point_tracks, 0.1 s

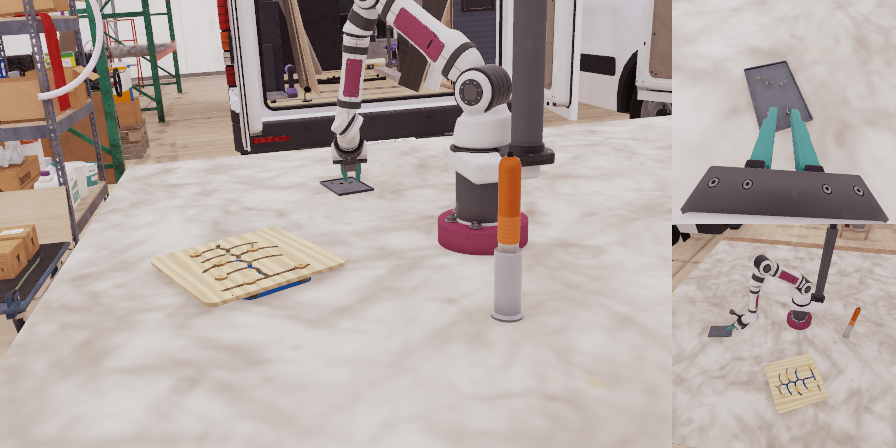R 39 -119 1651, 6 40 91, 100 -5 -5, 19. Camera 443, -6 -95 -31
0: (348.6, 151.2, 1.541)
1: (342.9, 175.6, 1.652)
2: (358.6, 174.8, 1.650)

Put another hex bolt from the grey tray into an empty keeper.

0: (353.4, 156.6, 1.556)
1: (345.9, 178.1, 1.668)
2: (361.5, 177.2, 1.668)
